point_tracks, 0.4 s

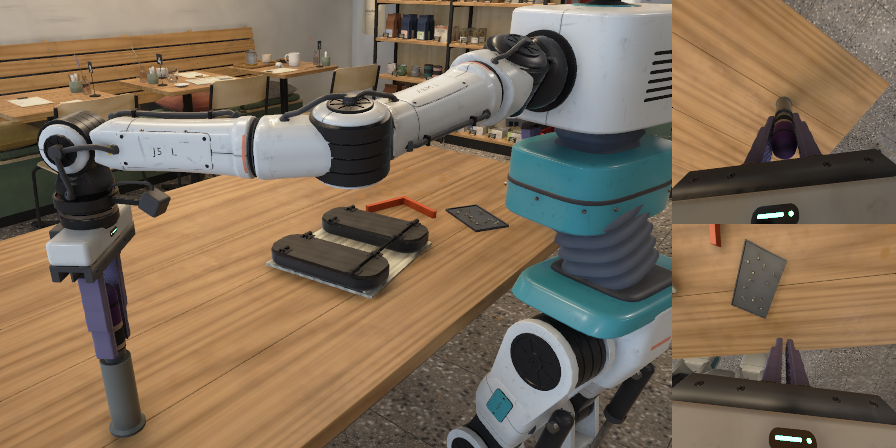R 479 -128 1367, 9 96 28, 82 -23 52, 7. L -287 147 714, -1 92 40, -3 40 -92, 32. Base. Camera 565, 0 -92 -40
0: (530.2, 121.7, 1.334)
1: (526.3, 171.8, 1.360)
2: (533.3, 169.9, 1.374)
10: (96.6, 254.1, 0.666)
11: (103.6, 350.1, 0.690)
12: (119.6, 326.2, 0.738)
base: (0.000, 0.000, 0.000)

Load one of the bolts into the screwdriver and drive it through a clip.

0: (496.7, 143.5, 1.337)
1: (497.5, 193.2, 1.360)
2: (502.7, 190.2, 1.380)
10: (96.6, 254.3, 0.667)
11: (108.9, 342.4, 0.705)
12: (115.0, 333.2, 0.724)
